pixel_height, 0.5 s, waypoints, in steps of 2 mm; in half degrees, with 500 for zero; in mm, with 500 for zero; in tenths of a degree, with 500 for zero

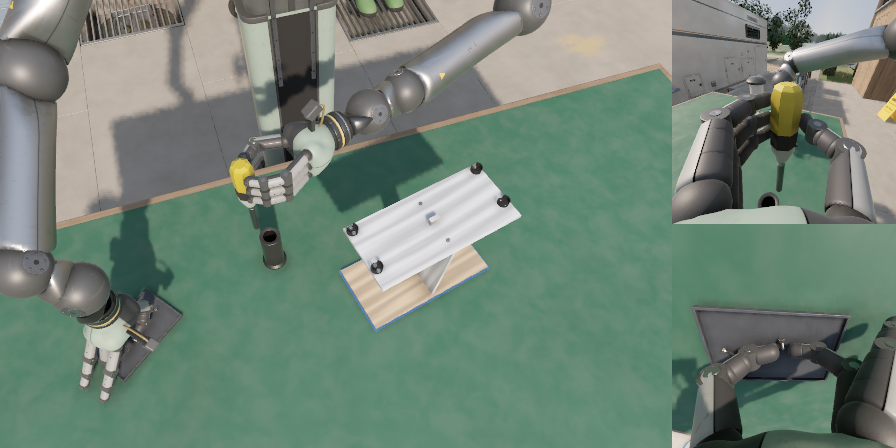R -354 868 238, -2 100 -4, -43 -4 -90, 9, tips 0 -14 129, 23 103 129, 0 12 130, -23 100 131. L -122 601 416, -80 -1 -60, -60 0 80, 26, tips 0 24 145, 23 -20 146, 0 -20 146, -23 -20 147. Base. Camera 1634, 2 87 49, 100 -2 0

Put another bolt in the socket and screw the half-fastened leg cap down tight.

R135340378500500500499t500500501i500499501m500500501r500503497 L248177517500500500486t500475490i500513496m500513495r500514495
